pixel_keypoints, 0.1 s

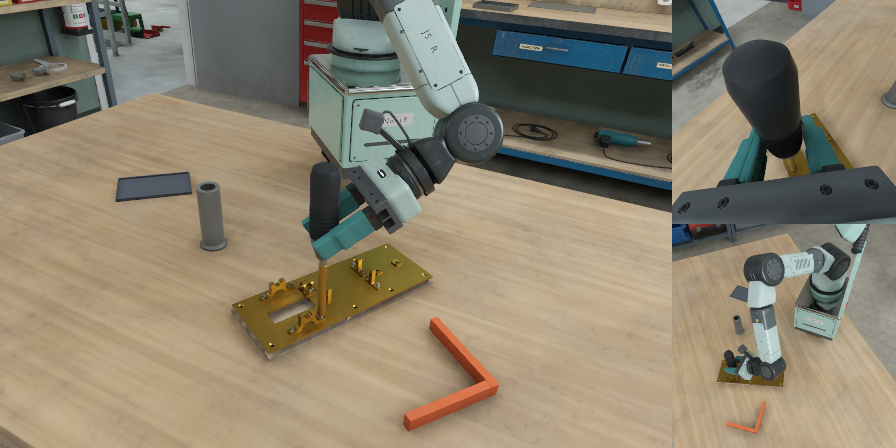R -20 15 629, -82 57 5, -31 -52 80, 41. Camera 506, 4 -85 -53

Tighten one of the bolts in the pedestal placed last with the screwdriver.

R562437502486523528482511477
